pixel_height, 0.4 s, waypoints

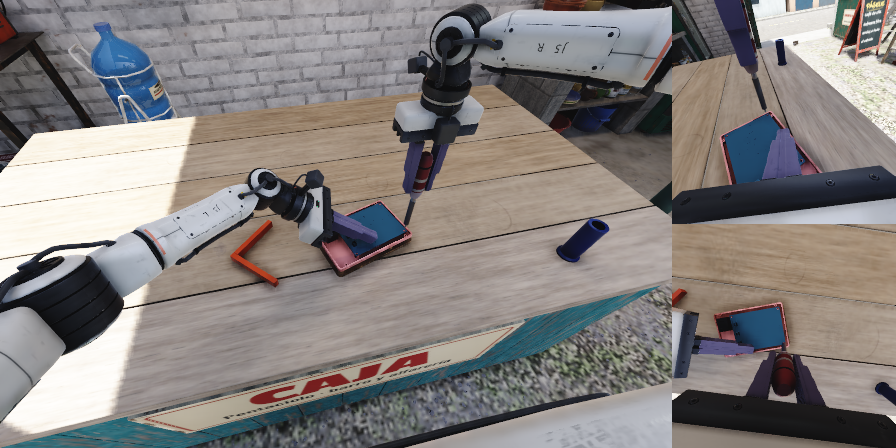R 164 379 432, 0 100 1, 98 0 20, 30. L 75 495 389, 82 57 3, 4 0 -100, 0. Base. Camera 559, 0 76 65, 100 0 0

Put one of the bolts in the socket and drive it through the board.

R416185175500500500470 L369235064500500500501 B500500500
